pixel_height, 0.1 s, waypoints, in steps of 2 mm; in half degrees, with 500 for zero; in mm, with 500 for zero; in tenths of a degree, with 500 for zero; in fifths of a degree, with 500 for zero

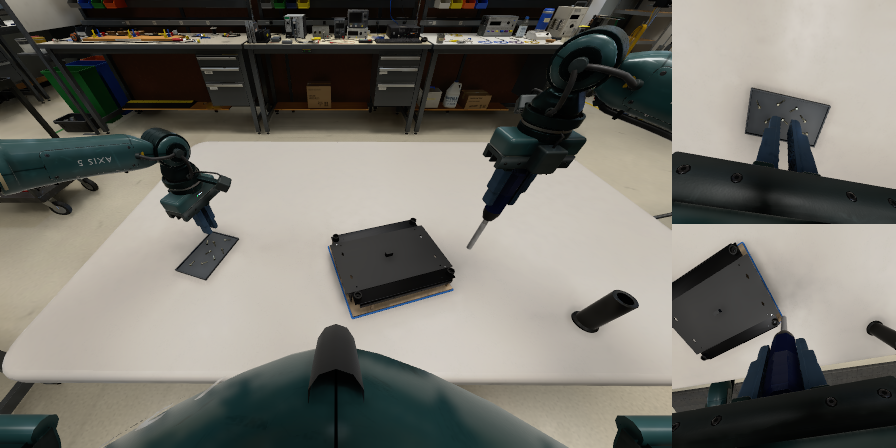R 299 271 340, 0 100 0, 100 0 3, 29. L -313 420 412, 1 100 0, -30 1 -95, 10. Base. Head 0 45. Camera 1293, 0 71 71, 100 0 0

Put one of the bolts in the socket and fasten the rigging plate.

R499196511500500499472 L208226436500500500500 B500519500 E501500
